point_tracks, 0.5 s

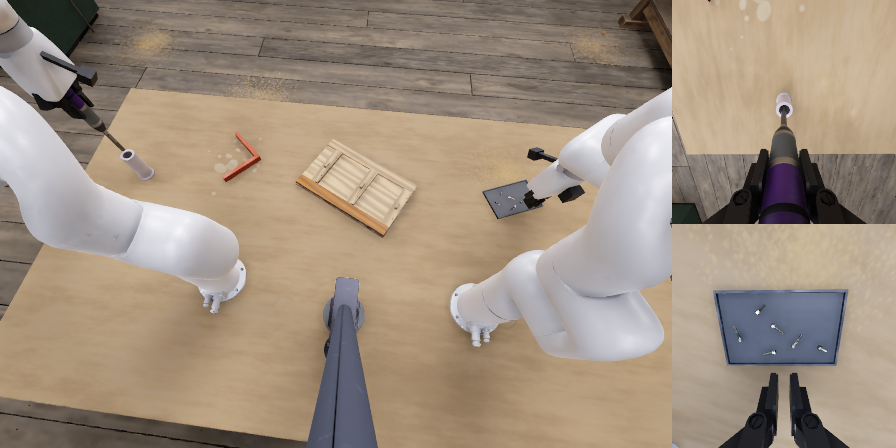R 544 -68 814, -1 42 91, 96 -24 12, 11. L -592 -274 679, 0 42 91, -12 90 -41, 29. Camera 785, 0 -41 -91
0: (565.4, 173.2, 0.705)
1: (529.2, 199.5, 0.812)
2: (539.2, 196.8, 0.816)
10: (25.5, 53.5, 0.570)
11: (69.8, 110.8, 0.668)
12: (80.2, 94.9, 0.689)

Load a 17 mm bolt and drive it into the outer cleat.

0: (564.6, 170.6, 0.709)
1: (528.2, 195.7, 0.818)
2: (539.8, 196.7, 0.817)
10: (25.2, 53.3, 0.569)
11: (72.8, 105.8, 0.674)
12: (77.0, 99.4, 0.682)
